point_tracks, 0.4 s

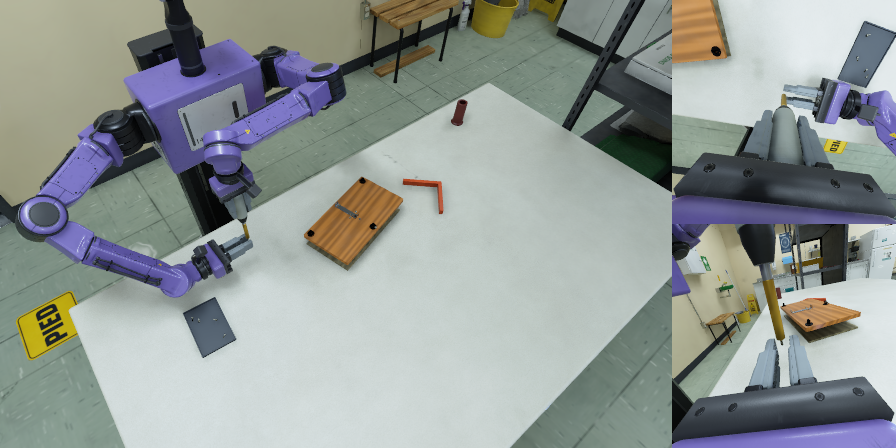R -257 51 1202, 78 -47 41, 62 62 -47, 17. L -249 -40 1092, 0 61 79, -79 48 -37, 32. Base. Camera 1088, 0 -61 -79
0: (207.0, 262.4, 1.153)
1: (241.7, 236.8, 1.211)
2: (248.5, 245.1, 1.193)
10: (229.6, 175.1, 0.997)
11: (230.0, 212.3, 1.082)
12: (247.5, 202.9, 1.102)
base: (0.000, 0.000, 0.000)

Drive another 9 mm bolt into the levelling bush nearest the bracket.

0: (203.7, 264.6, 1.149)
1: (239.3, 239.6, 1.205)
2: (244.8, 246.4, 1.191)
10: (229.5, 172.9, 0.992)
11: (235.4, 207.5, 1.083)
12: (242.2, 203.9, 1.091)
